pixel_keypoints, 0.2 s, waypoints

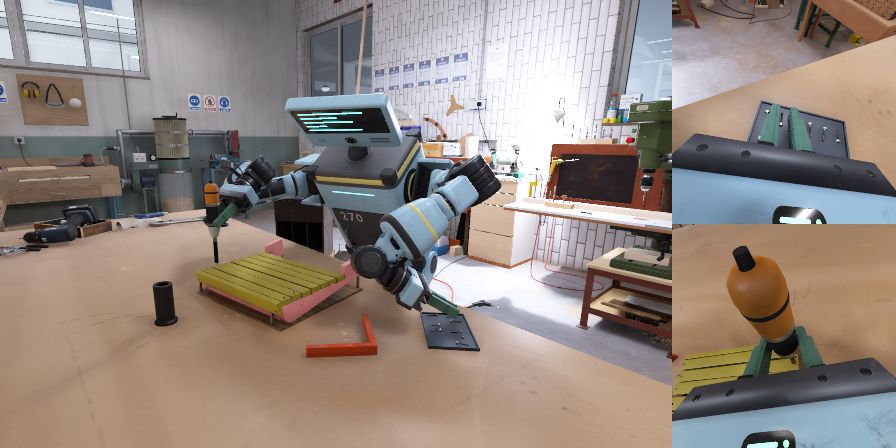R -319 -8 989, -49 69 -53, -80 -13 58, 35. L 248 183 822, 87 50 6, -6 22 -97, 13. Base. Camera 1153, 0 -98 -22

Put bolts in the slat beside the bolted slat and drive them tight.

R406452500380497511375496490 L566585500
